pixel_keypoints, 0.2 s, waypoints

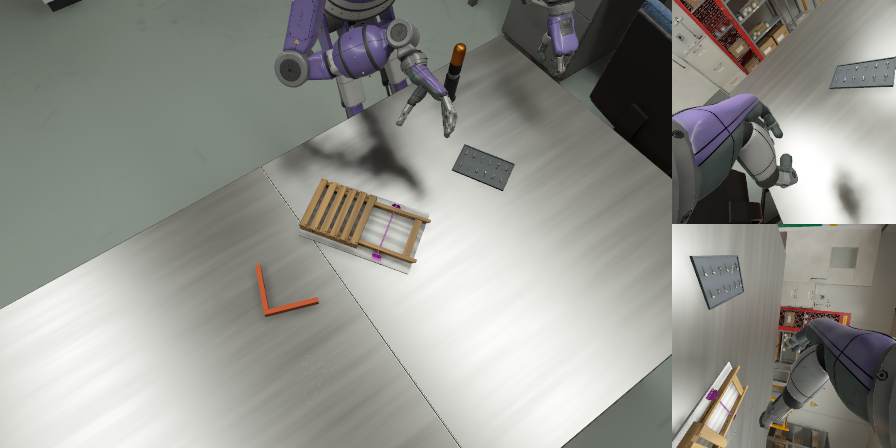R 213 -236 1139, -25 96 15, 93 28 -24, 96, tips 15 -12 123, 21 106 124, 4 106 125, -13 106 122. L 570 -424 1271, 3 45 89, -32 -85 43, 16, tips 17 -25 107, 17 -68 108, 7 -43 74, -10 -40 66. Base. Camera 1100, -3 -45 -89

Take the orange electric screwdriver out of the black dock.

R611256524578322500625330498t500500500i500501499m500500500 L726212500704259500711272500t500500500i500500500m500500500r500499500 B500500500
